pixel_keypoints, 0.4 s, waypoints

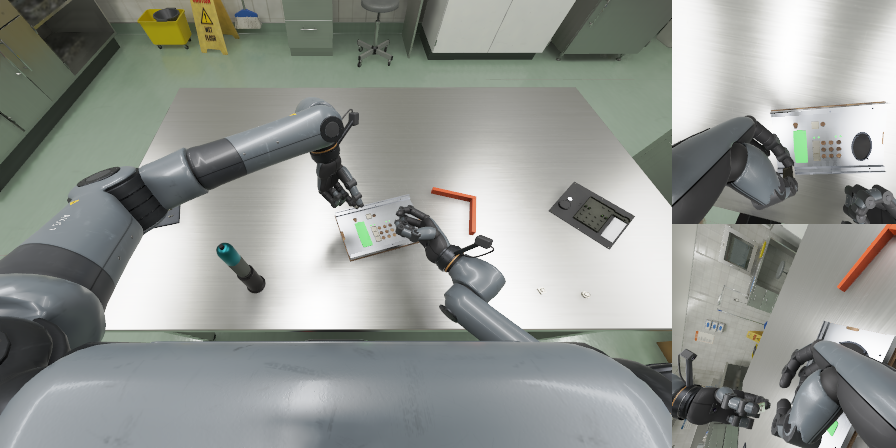R 141 -14 604, -94 -32 6, 23 -53 82, 5, tips 17 31 108, 25 61 109, 6 44 75, -13 40 67. L 47 -50 625, 64 76 12, 43 -22 -87, 3, tips 17 -32 124, 25 -60 125, 6 -44 67, -13 -41 60. Base. Head 0 60. Camera 649, 0 -50 -87

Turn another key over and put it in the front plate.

R651512441594513499594498498t500501500i501500500m500499499r500500500 L511412507529477534528478525t501495499i500504499m500500500r500500500 B500500500 E499500
